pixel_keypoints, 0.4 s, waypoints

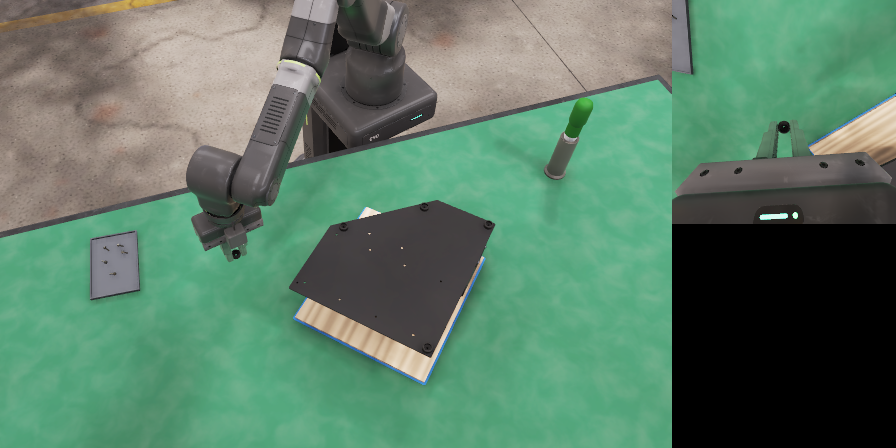R -186 50 1117, 0 57 82, 87 -40 28, 16. Camera 1057, 0 -58 -81

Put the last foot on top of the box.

R427488436425554442441543441
